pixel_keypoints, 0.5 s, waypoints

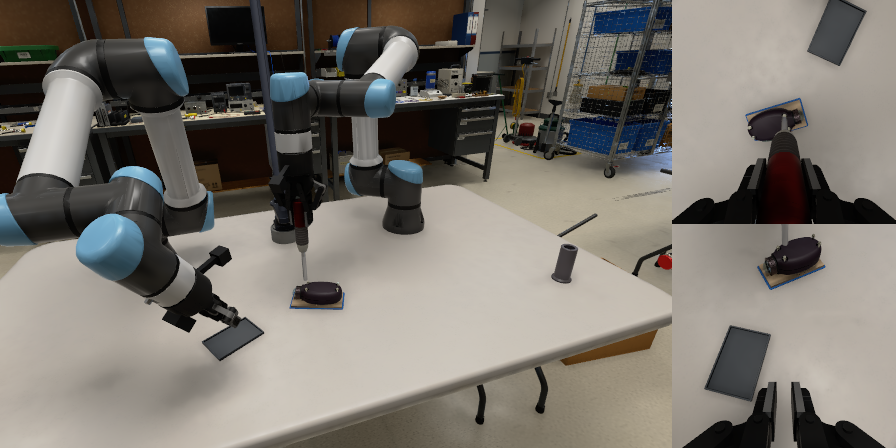R -205 175 687, 31 54 78, 86 20 -48, 12. L -81 -21 830, 4 91 41, -93 -12 35, 30. Camera 581, -4 -90 -43

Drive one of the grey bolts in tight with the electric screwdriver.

R351600500385633500397641500 L459422510457495508472499512
